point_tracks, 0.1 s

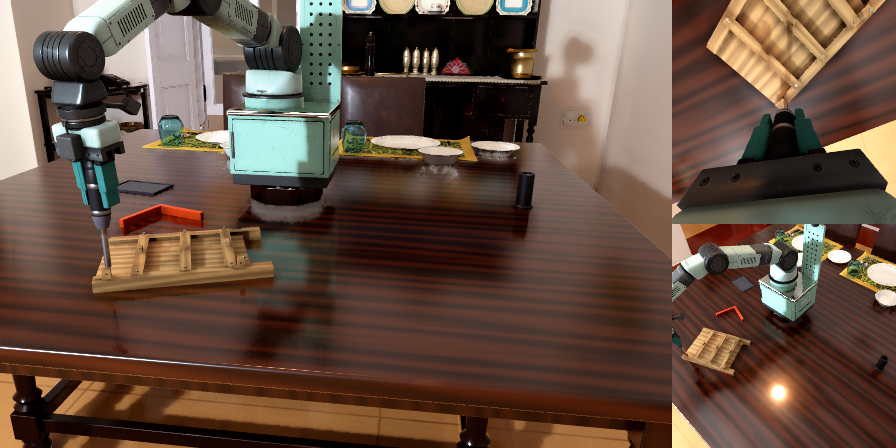R -384 -44 917, 3 91 42, 92 15 -37, 31. Camera 429, 1 -94 -33
0: (84.1, 124.2, 0.866)
1: (88.2, 194.1, 0.926)
2: (112.1, 198.1, 0.907)

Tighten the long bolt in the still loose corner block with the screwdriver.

0: (84.4, 128.0, 0.868)
1: (95.8, 198.8, 0.922)
2: (105.2, 200.3, 0.915)
